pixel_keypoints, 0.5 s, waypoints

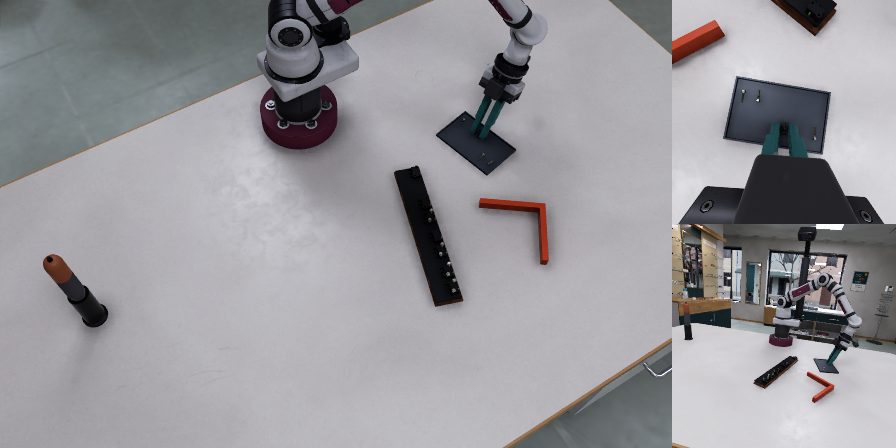R 315 -206 1472, -25 71 66, -73 -58 35, 12. Camera 1184, -1 -51 -86

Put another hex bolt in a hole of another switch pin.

R664289500647363502637354500
